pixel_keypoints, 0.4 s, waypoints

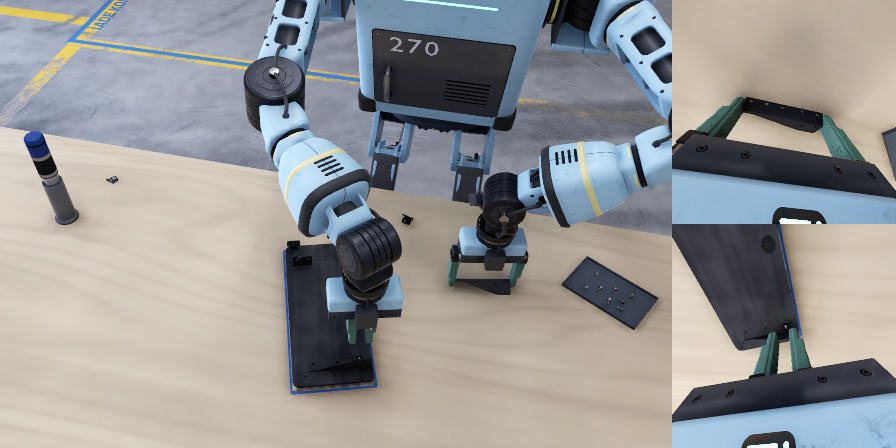R 40 180 1036, -3 70 71, 100 -4 7, 16. L 277 105 1207, -1 69 72, 100 1 1, 105. Base. Camera 959, 1 -69 -72

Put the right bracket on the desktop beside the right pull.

R519577509509651508539644506 L657511493675576493613574493 B500500500
